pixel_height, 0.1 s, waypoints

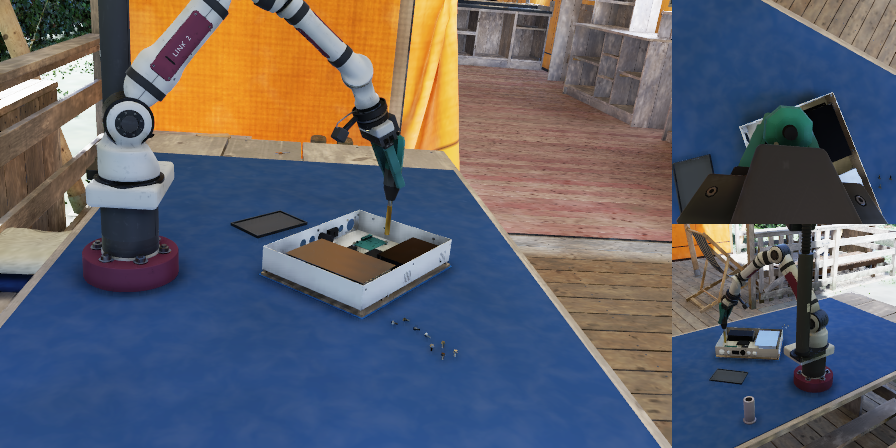R 150 398 1347, 40 90 20, 45 0 -89, 34. Camera 557, 3 35 94, 100 -8 0

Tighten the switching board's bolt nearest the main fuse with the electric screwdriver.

R393177162500500500466
